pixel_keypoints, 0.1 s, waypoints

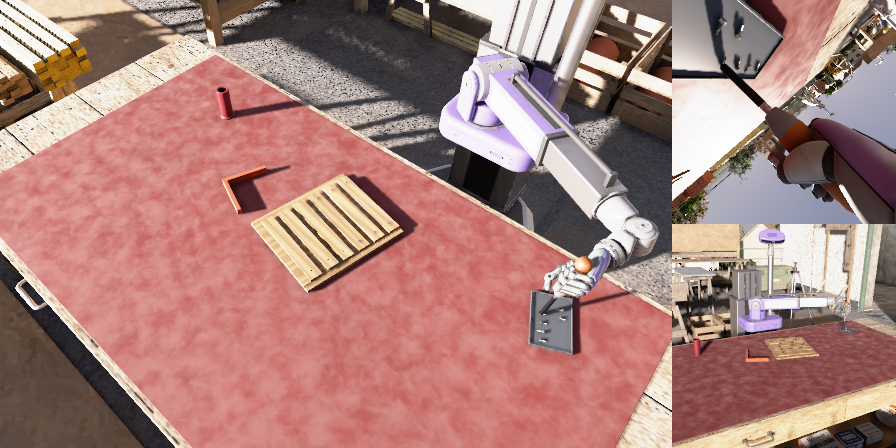R 445 110 1113, -99 -12 7, -14 89 -43, 0, tips 36 65 102, 19 31 73, 5 29 74, -8 26 69, -20 27 69. Base. Camera 1092, 0 -63 -77

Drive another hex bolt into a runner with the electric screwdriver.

R763578506706567501707580501t498504497i501500488m500500498r500502482l503500484 B500501500
